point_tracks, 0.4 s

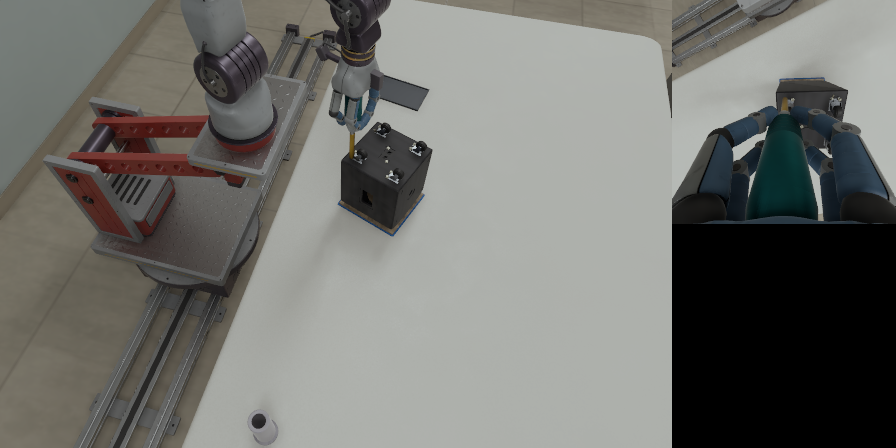R 37 -211 980, -1 56 83, 59 -66 46, 13, tips 19 -14 146, 18 15 146, -18 5 143, -18 -5 142. Base. Camera 1001, 0 -54 -84
0: (356.0, 69.2, 0.880)
1: (348.5, 122.9, 0.972)
2: (357.8, 113.7, 0.987)
3: (0.019, -0.014, 0.146)
4: (0.018, 0.015, 0.146)
5: (-0.018, 0.005, 0.143)
6: (-0.018, -0.005, 0.142)
base: (0.000, 0.000, 0.000)

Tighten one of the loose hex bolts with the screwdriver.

0: (355.7, 70.5, 0.883)
1: (350.2, 122.2, 0.977)
2: (356.1, 116.4, 0.987)
3: (0.019, 0.008, 0.135)
4: (0.019, -0.015, 0.130)
5: (-0.018, -0.016, 0.130)
6: (-0.018, 0.016, 0.131)
